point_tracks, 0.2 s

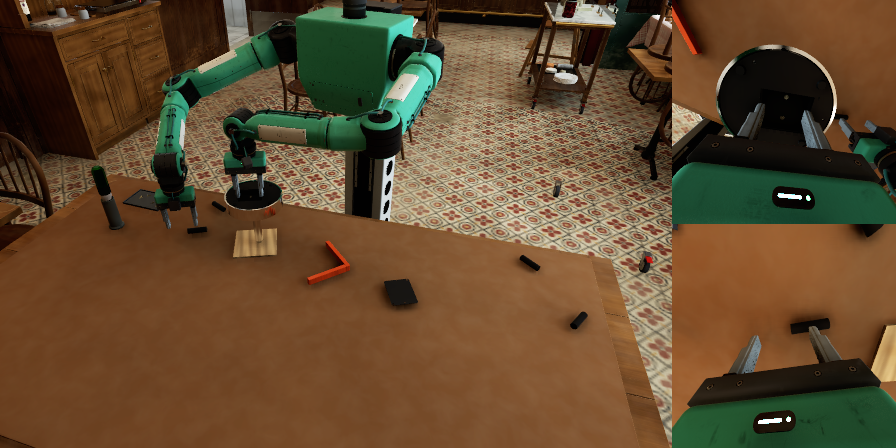R -490 -4 1404, -1 80 61, 98 -10 15, 72. L -250 -91 1278, 0 81 59, -100 5 -8, 55. Base. Camera 864, 0 -81 -59
0: (173.0, 190.0, 1.331)
1: (165.8, 223.3, 1.396)
2: (195.9, 220.3, 1.411)
10: (243.4, 154.0, 1.207)
11: (235.2, 192.0, 1.275)
12: (261.5, 190.7, 1.280)
base: (0.000, 0.000, 0.000)

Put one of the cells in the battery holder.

0: (183.7, 190.3, 1.336)
1: (176.3, 223.4, 1.403)
2: (206.2, 220.2, 1.417)
10: (243.2, 154.0, 1.207)
11: (233.4, 192.2, 1.274)
12: (263.3, 190.6, 1.281)
